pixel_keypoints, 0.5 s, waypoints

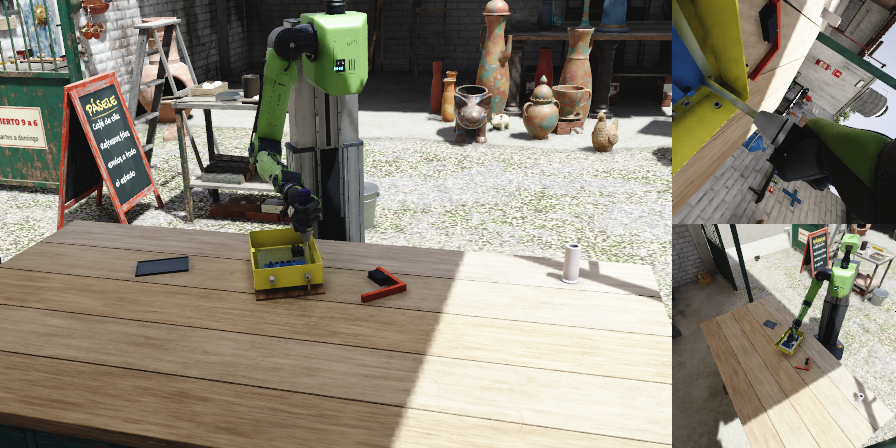R -103 0 1746, -34 43 -84, 94 18 -29, 0, tips 37 65 101, 20 34 72, 6 33 71, -9 29 67. Base. Camera 1590, -3 -93 -37

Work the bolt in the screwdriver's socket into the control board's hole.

R476470499455499499462501499t497506497i503511482m500512486r499514486 B500500500
